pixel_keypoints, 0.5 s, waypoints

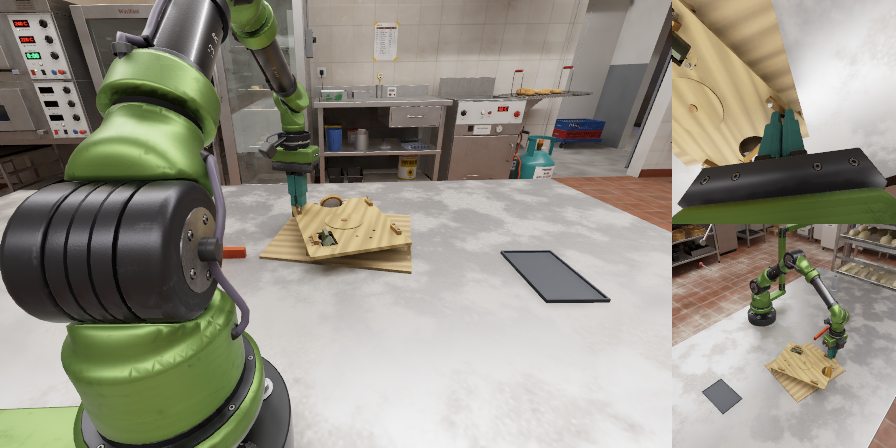R -87 -56 722, 1 91 42, -95 -12 30, 6. Camera 314, -1 -90 -43

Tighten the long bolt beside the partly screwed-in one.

R459385497466467484461460511
